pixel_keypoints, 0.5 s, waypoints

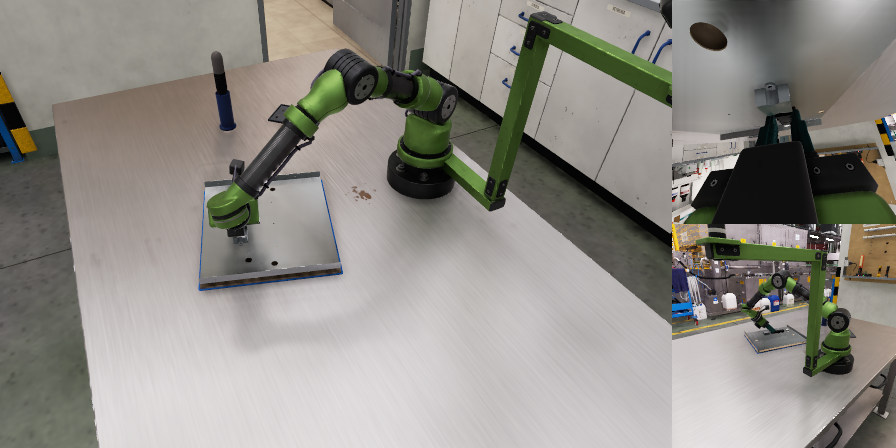R -212 -17 1076, -11 4 99, -99 10 -12, 21. Camera 752, 0 -74 -67

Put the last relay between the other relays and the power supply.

R398482502411487502396489502
